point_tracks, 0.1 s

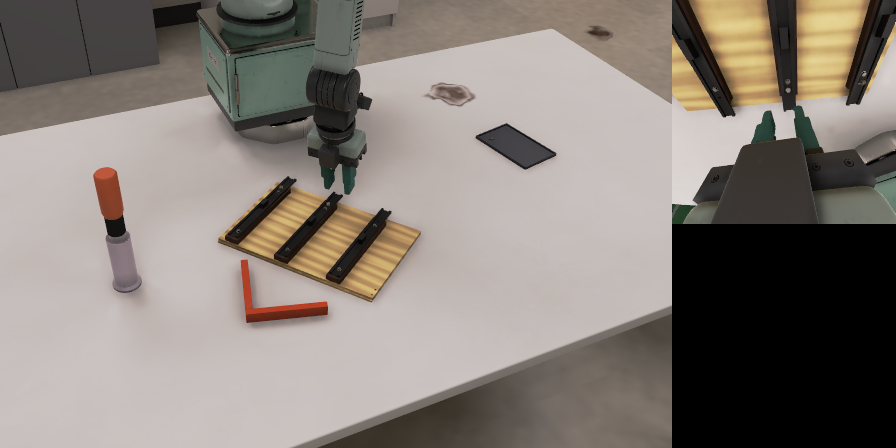R 6 -78 1413, 5 67 74, -92 -26 30, 30. Camera 884, 2 -78 -63
0: (335.3, 132.8, 1.325)
1: (350.6, 184.9, 1.406)
2: (326.2, 178.4, 1.421)

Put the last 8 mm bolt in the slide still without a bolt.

0: (354.7, 123.0, 1.327)
1: (369.4, 172.1, 1.415)
2: (341.6, 167.8, 1.425)
